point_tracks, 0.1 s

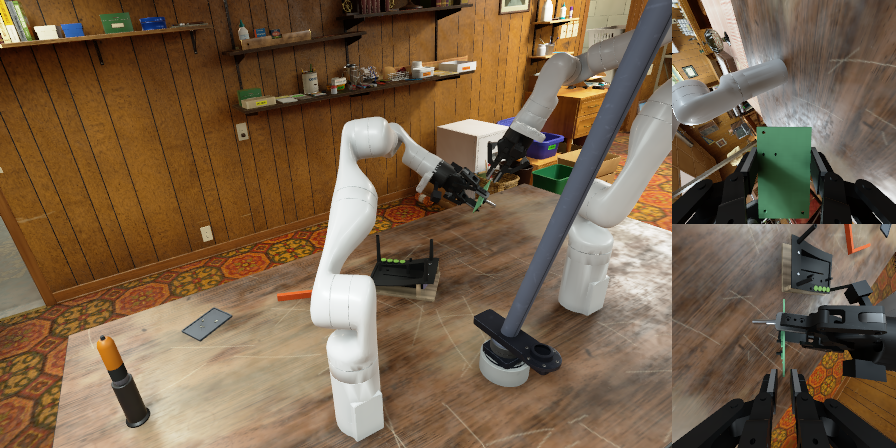R 463 -148 1181, -36 78 51, -88 -47 10, 14. L 412 -76 1186, 80 58 -17, -16 47 87, 52. Camera 708, -9 -89 -44
0: (518.7, 135.3, 1.119)
1: (499.7, 174.7, 1.179)
2: (489.0, 169.4, 1.183)
10: (441.3, 174.0, 1.206)
11: (470.4, 203.2, 1.217)
12: (481.8, 190.2, 1.155)

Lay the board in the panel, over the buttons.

0: (524.5, 125.6, 1.105)
1: (504.9, 166.0, 1.165)
2: (494.0, 160.6, 1.169)
10: (436.0, 176.8, 1.212)
11: (464.2, 206.0, 1.224)
12: (474.1, 196.2, 1.167)
